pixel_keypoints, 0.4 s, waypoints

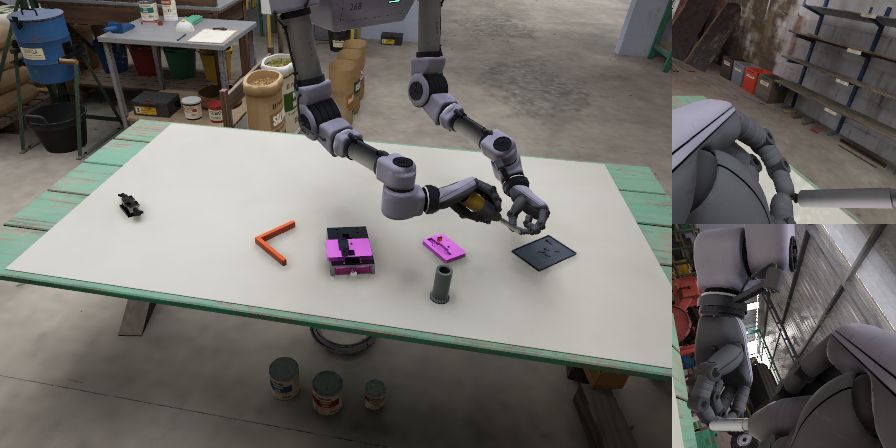R 354 -27 1117, 82 57 8, 56 -82 11, 19, tips 15 29 125, 22 64 126, 5 62 125, -12 55 122, -30 57 109. L 445 28 1163, -42 87 -26, -79 -21 57, 0, tips 15 -41 108, 21 -51 109, 5 -45 64, -12 -42 57, -28 -40 52. Base. Camera 827, 1 -82 -58

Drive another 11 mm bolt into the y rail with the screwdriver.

R610436499649488500654475499t505539482i498471487m499490495r500501500l500500500 L699453499t502498499i500503498m500500502r500502502l500501501 B500500500
